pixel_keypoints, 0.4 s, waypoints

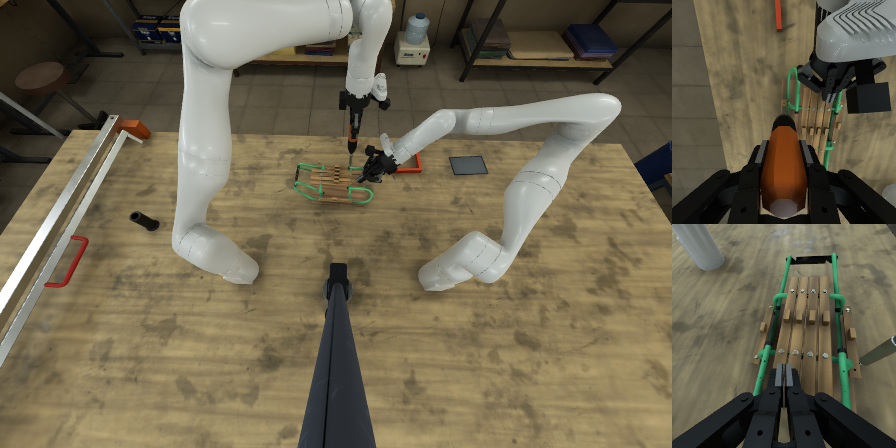R 99 -175 845, -71 42 57, -9 -86 51, 2. L 60 -320 750, -3 40 91, -4 91 -40, 33. Camera 803, 0 -41 -91

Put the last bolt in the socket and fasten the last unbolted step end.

R552404506526436502525426509 L521308503517364505517350500
